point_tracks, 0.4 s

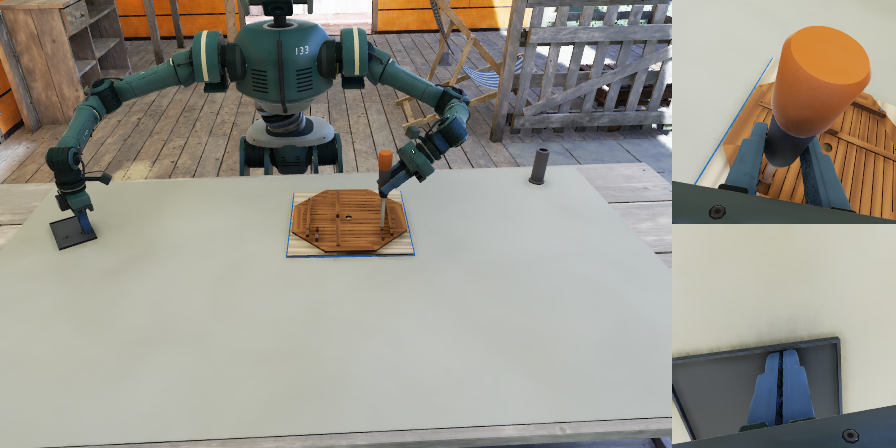R -681 11 1407, 1 83 55, 63 42 -65, 2. L 122 -97 1295, -77 61 19, -22 -54 81, 29. Base. Camera 793, -1 -83 -55
0: (72.4, 188.8, 1.341)
1: (84.1, 225.4, 1.414)
2: (86.6, 228.8, 1.400)
10: (422.1, 154.0, 1.272)
11: (380.7, 179.6, 1.315)
12: (386.5, 188.9, 1.275)
base: (0.000, 0.000, 0.000)

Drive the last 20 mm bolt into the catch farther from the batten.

0: (72.3, 188.9, 1.341)
1: (84.1, 225.7, 1.413)
2: (86.4, 228.8, 1.400)
10: (421.8, 155.8, 1.274)
11: (382.3, 184.0, 1.306)
12: (384.7, 187.9, 1.289)
